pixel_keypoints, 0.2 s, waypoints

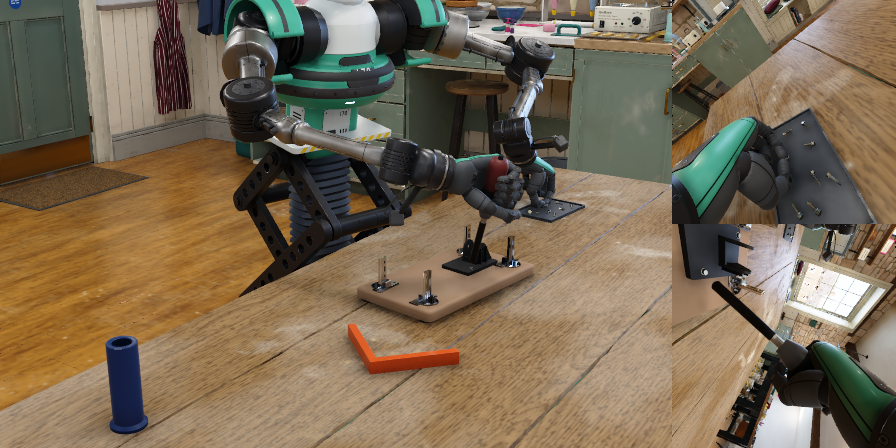R 303 -20 1453, 79 50 -36, 54 -29 79, 0, tips 35 63 103, 20 37 69, 5 35 70, -9 30 67, -21 29 65. L 459 -33 2024, 7 96 27, -62 25 -75, 0, tips 18 -40 105, 19 -54 106, 7 -44 65, -10 -42 58, -21 -41 53. Base. Camera 594, -1 -95 -31

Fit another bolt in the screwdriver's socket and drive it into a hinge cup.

R624426500685482500689477500t499502499i501507487m500508487r498510484l500511483 L703394499701474499705471499t500499499i500501499m500500501r500500500l500500500 B500500500
